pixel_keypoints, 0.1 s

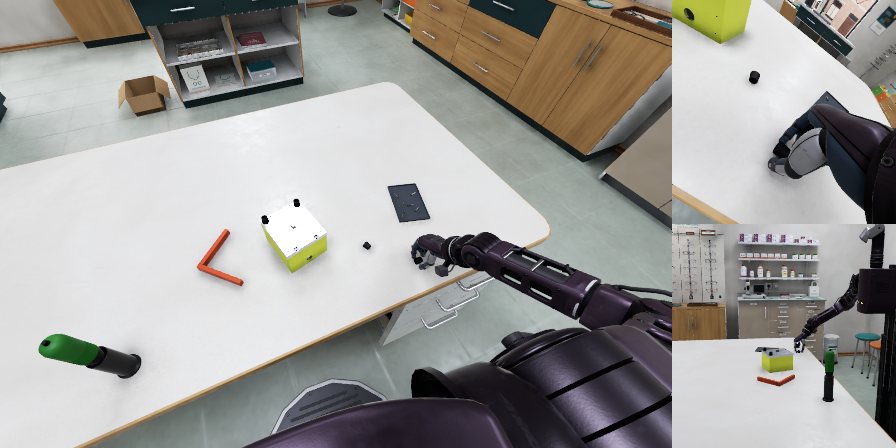R 220 98 735, -14 63 76, -41 -74 54, 12, tips 12 22 105, 13 57 106, 6 36 61, -8 33 54, -18 32 48. Base. Head -18 54. Camera 1425, 0 -59 -81

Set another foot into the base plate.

R607510517586561499578544505t500500500i500500500m500500500r500501501l500500501 B500500500
